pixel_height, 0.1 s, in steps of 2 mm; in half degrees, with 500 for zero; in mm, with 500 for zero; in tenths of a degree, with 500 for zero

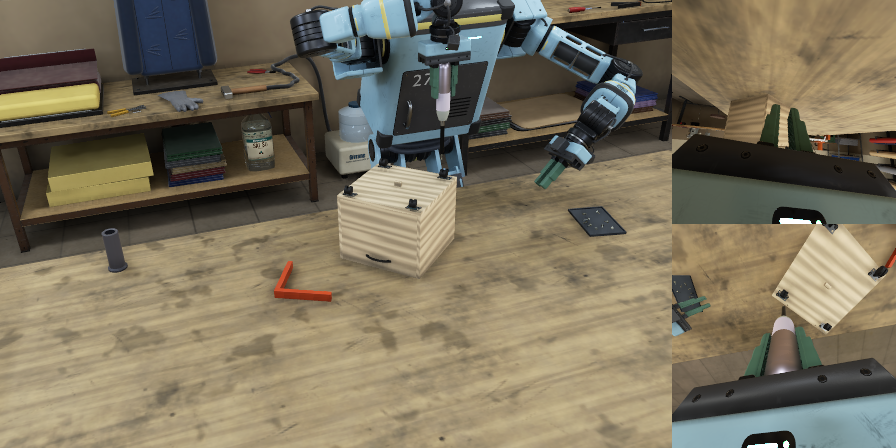R 230 476 1524, 0 100 -1, -95 0 -31, 32. L 496 734 1554, -66 69 -29, 33 -8 -94, 13. Base. Camera 1622, -2 47 88, 100 5 0

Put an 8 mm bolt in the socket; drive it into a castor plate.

R437099563500500500468 L557187431508504473497 B500500500
